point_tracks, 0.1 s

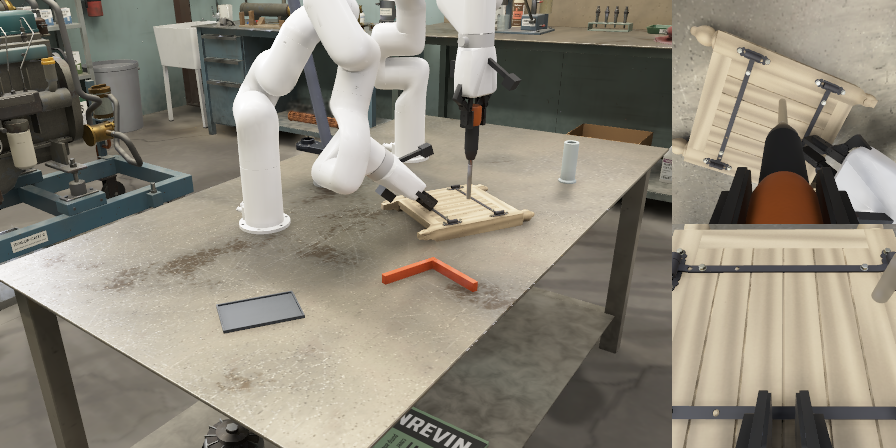R 214 -59 1485, 73 48 49, 35 36 -86, 14. L 306 -241 1377, 4 93 37, -74 28 -61, 37. Camera 596, -3 -92 -39
0: (390.0, 172.6, 1.426)
1: (420.8, 196.3, 1.500)
2: (427.5, 200.9, 1.470)
10: (474.4, 59.4, 1.333)
11: (464.4, 116.9, 1.360)
12: (479.9, 112.5, 1.395)

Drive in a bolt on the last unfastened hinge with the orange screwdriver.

0: (389.9, 174.2, 1.428)
1: (420.3, 198.1, 1.502)
2: (427.0, 202.8, 1.472)
10: (473.0, 64.9, 1.303)
11: (468.3, 122.1, 1.340)
12: (473.8, 120.5, 1.352)
